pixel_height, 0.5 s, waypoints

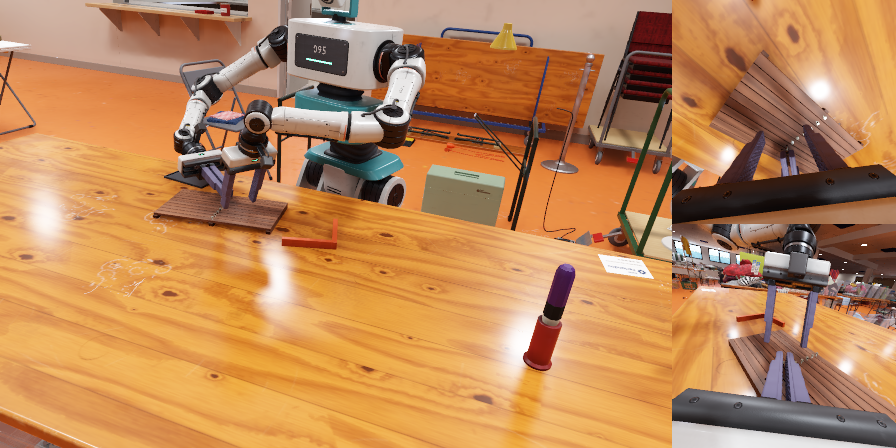R -261 524 1219, 62 29 -73, -76 0 -65, 6. L -218 519 1167, -24 93 28, -76 0 -65, 71. Base. Camera 570, 3 44 90, 100 -7 0

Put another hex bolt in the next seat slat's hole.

R225192043500500500494 L238198051500500500500 B500500500
